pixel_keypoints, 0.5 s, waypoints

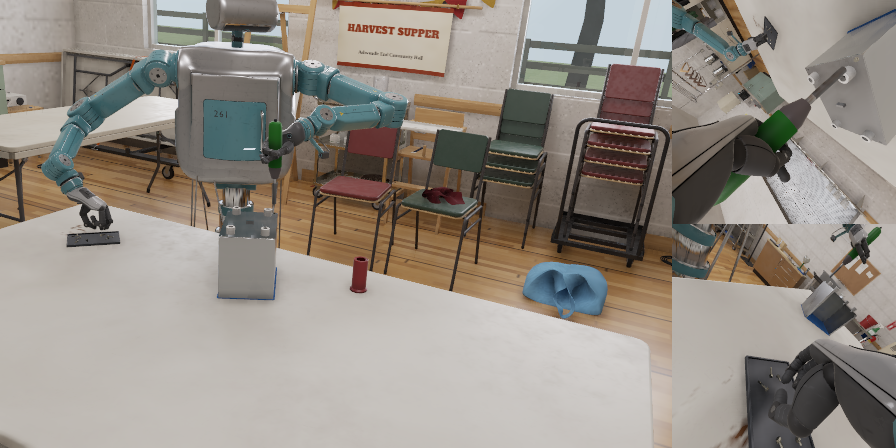R -722 21 1832, 0 95 31, 94 11 -31, 3, tips 17 34 106, 18 60 108, 7 43 74. L -159 -171 1553, -9 50 -86, 99 -8 -15, 0, tips 19 -62 117, 22 -67 124, 5 -38 120. Base. Camera 1459, 7 -94 -33

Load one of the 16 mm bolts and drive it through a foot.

R262456509265512508268513509t500500501i500499500m500500500 L445372500441399500434400500t504484490i498517494m500504499
